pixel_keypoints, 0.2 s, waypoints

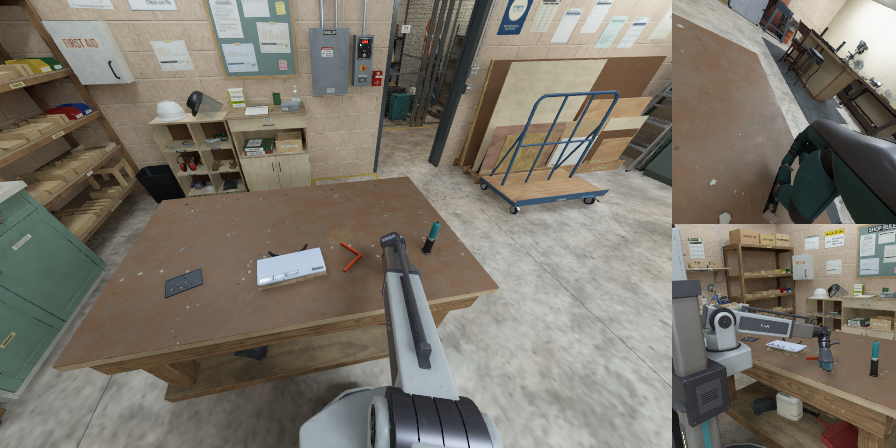R 316 257 980, 0 74 67, 79 41 -46, 0, tips 17 41 103, 20 53 102, 7 33 72, -8 30 66, -17 31 59. Base. Camera 872, 0 -74 -67

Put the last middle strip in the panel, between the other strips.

Rt501504498i500497498m500500501r500500499l500500501 B500500500
